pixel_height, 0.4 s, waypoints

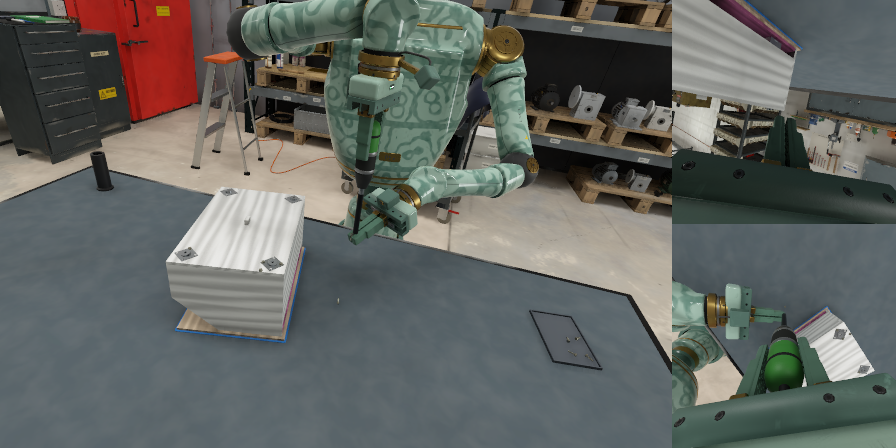R 76 209 615, 0 100 1, -47 1 -88, 34. L 80 397 632, -73 37 -57, 62 0 -79, 2. Base. Camera 574, 5 51 86, 100 -10 0

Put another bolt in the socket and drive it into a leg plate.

R364147365500500500490 L355236177500500500498
